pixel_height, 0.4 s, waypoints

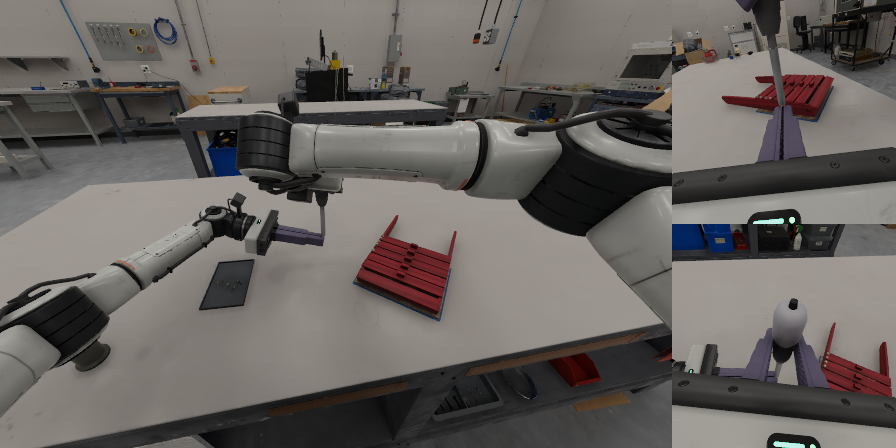R -29 219 454, 17 56 81, 98 0 -21, 29. L -43 361 445, 98 19 -2, -2 0 -100, 2. Base. Camera 447, 0 57 82, 100 0 0

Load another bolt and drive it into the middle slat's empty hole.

R321188224501500500490 L318238088500500499498 B500500500
